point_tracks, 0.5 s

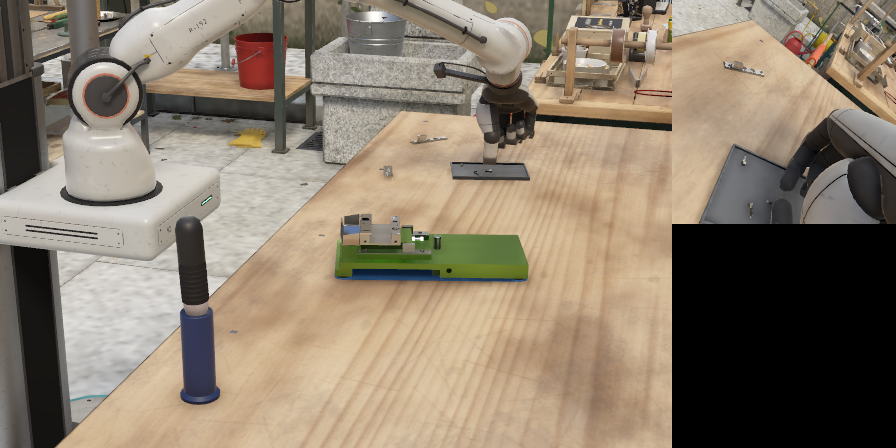R 303 -118 2183, -1 94 34, 24 -33 91, 1, tips 24 50 155, 26 83 157, 9 61 105, -14 57 94, -30 56 85. Base. Camera 1415, 0 -94 -34
0: (493.9, 102.3, 2.142)
1: (489.6, 163.9, 2.173)
2: (490.8, 160.9, 2.193)
3: (0.024, 0.050, 0.155)
4: (0.026, 0.083, 0.157)
5: (0.009, 0.061, 0.105)
6: (-0.014, 0.057, 0.094)
7: (-0.030, 0.056, 0.085)
base: (0.000, 0.000, 0.000)

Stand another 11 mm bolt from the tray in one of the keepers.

0: (491.4, 109.2, 2.145)
1: (487.2, 170.6, 2.177)
2: (489.4, 167.6, 2.195)
3: (0.025, 0.051, 0.154)
